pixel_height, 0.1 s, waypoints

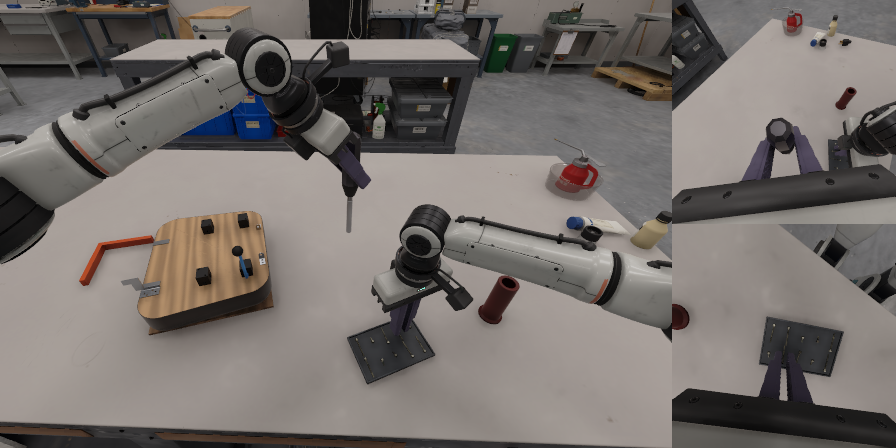R 128 546 317, 0 100 0, -91 0 -40, 10. L 36 290 471, 49 80 35, 59 0 -81, 31. Base. Camera 579, 0 66 76, 100 0 0

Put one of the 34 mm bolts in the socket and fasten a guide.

R398327025499502500501 L355174291500498500490 B500500500
